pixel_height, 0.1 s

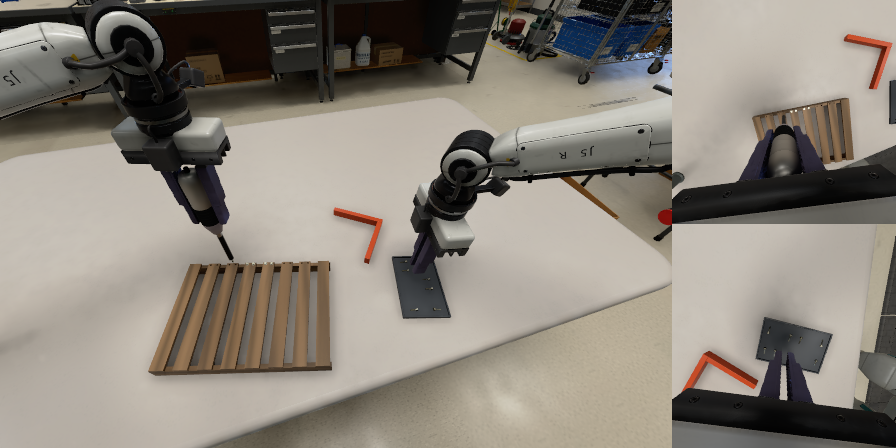R 170 474 314, -4 100 0, 12 1 -99, 10. L -220 341 328, 0 100 -3, 100 0 -3, 36. Base. Head 1 48. Camera 533, 0 74 67, 100 0 0

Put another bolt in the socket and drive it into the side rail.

R422265057499517496501 L208213193500500500490 B500500500
